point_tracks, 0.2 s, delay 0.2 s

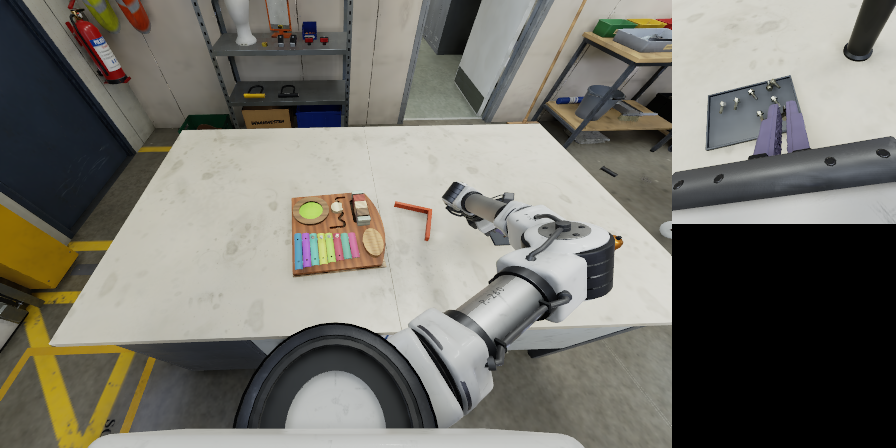R 516 14 775, 81 40 42, -3 75 -66, 8. Base. Head 0 52. Camera 681, 0 -62 -79
0: (478.4, 211.1, 0.725)
1: (498.5, 224.1, 0.784)
2: (502.1, 230.8, 0.766)
base: (0.000, 0.000, 0.000)
head: (-0.001, 0.907)

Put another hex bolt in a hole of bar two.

0: (453.2, 208.4, 0.705)
1: (467.7, 223.5, 0.782)
2: (473.0, 229.3, 0.761)
head: (-0.002, 0.907)
